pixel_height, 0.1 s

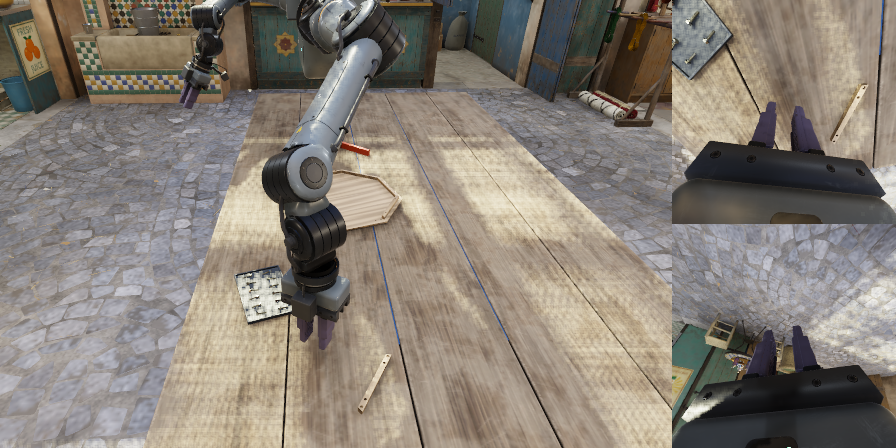R -503 459 1478, -48 87 -12, 60 23 -76, 26. L -29 543 512, -1 100 3, 90 2 -44, 24. Base. Camera 595, 0 54 84, 100 -1 0

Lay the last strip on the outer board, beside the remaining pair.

R185101136 L316339050497500499500 B500500500
